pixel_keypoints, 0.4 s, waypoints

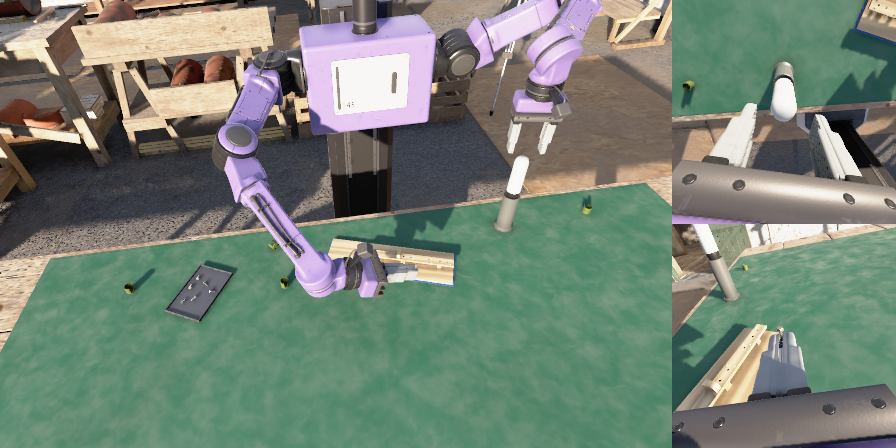R 163 105 895, 96 1 28, 20 66 -72, 2. L 427 -175 919, 6 73 68, -99 -6 15, 56. Base. Camera 779, -7 -73 -68

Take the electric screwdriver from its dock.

R521572500571567497574574503 L692365571662430565695432566 B500500500
